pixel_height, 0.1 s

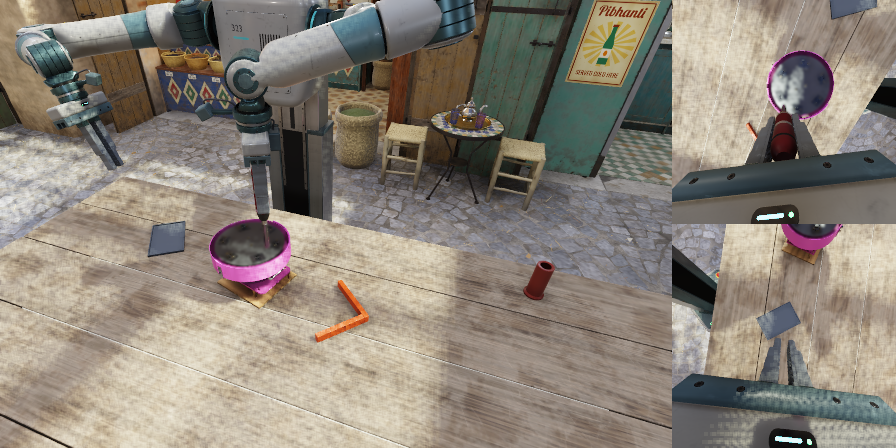R -568 455 875, 29 95 -10, -33 0 -94, 12. L -146 429 660, -1 100 1, -19 -1 98, 30. Base. Camera 698, 1 59 81, 100 -2 0

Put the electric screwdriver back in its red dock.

R102147272511500528500 L294202268500506499490 B500500500
